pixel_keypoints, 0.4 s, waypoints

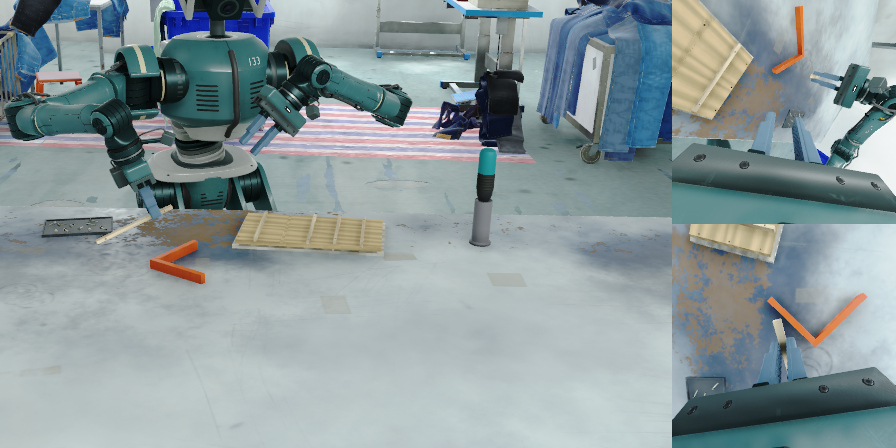R -367 -27 1757, 28 84 47, 41 34 -85, 9. L -183 -170 1864, -65 76 -6, -61 -57 -56, 25. Base. Camera 705, 3 -94 -35

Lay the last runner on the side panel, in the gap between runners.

R314379524340449522347449529 L451319500406369499422392501 B500500500
